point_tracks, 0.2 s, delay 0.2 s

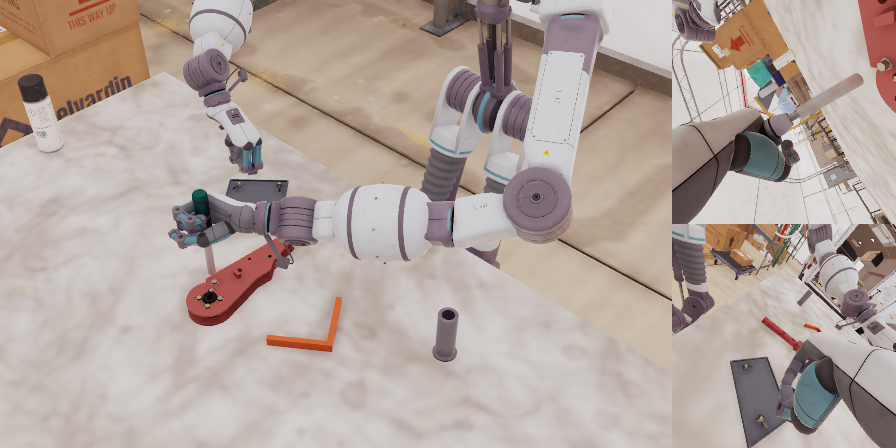R -220 -126 1869, -5 81 58, 63 48 -62, 0, tips 24 49 133, 27 68 135, 9 55 86. L -320 19 1491, -85 36 -39, 53 61 -59, 0, tips 47 -77 128, 30 -51 80, 8 -50 80. Base. Camera 1970, -3 -75 -66
0: (242.1, 125.9, 1.799)
1: (240.8, 168.6, 1.875)
2: (245.4, 172.2, 1.862)
3: (0.024, 0.049, 0.133)
4: (0.027, 0.068, 0.135)
5: (0.009, 0.055, 0.086)
10: (224.3, 210.7, 1.537)
11: (169.5, 236.1, 1.485)
12: (165.3, 229.6, 1.497)
13: (0.047, -0.077, 0.128)
14: (0.030, -0.051, 0.080)
15: (0.008, -0.050, 0.080)
base: (0.000, 0.000, 0.000)

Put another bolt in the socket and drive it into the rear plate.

0: (247.8, 120.6, 1.778)
1: (236.3, 168.7, 1.824)
2: (241.9, 171.7, 1.812)
3: (0.026, 0.058, 0.129)
4: (0.029, 0.059, 0.130)
5: (0.009, 0.055, 0.085)
10: (223.7, 206.4, 1.530)
11: (168.6, 232.1, 1.478)
12: (164.4, 225.6, 1.490)
13: (0.046, -0.080, 0.126)
14: (0.031, -0.059, 0.074)
15: (0.007, -0.051, 0.079)
